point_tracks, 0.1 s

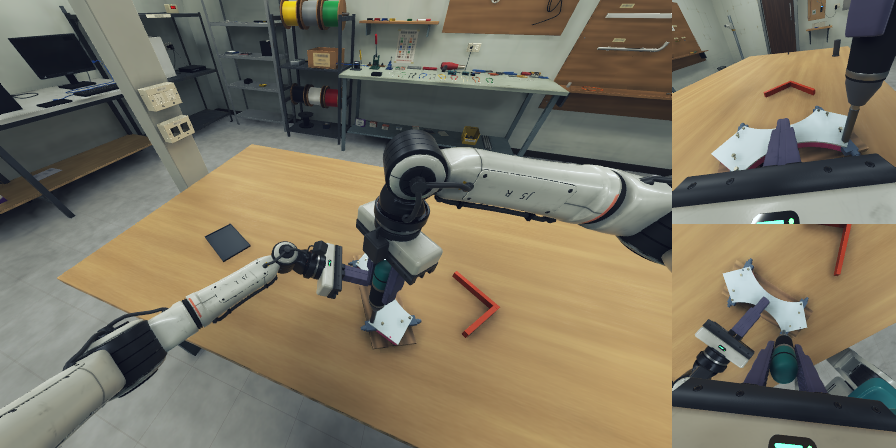R 86 121 428, 0 72 69, 50 60 -62, 36. L 117 153 591, 93 28 23, -3 69 -72, 0. Base. Head 0 44. Camera 579, 0 -72 -69
0: (390.5, 245.5, 0.345)
1: (371.1, 275.3, 0.446)
2: (389.6, 298.2, 0.411)
10: (337.2, 270.2, 0.563)
11: (379.9, 284.3, 0.583)
12: (379.0, 277.6, 0.598)
base: (0.000, 0.000, 0.000)
head: (-0.002, 0.766)

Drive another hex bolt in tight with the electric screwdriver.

0: (389.5, 247.4, 0.350)
1: (376.2, 283.5, 0.439)
2: (382.7, 291.5, 0.427)
10: (337.0, 271.1, 0.566)
11: (379.2, 285.4, 0.588)
12: (378.4, 278.8, 0.602)
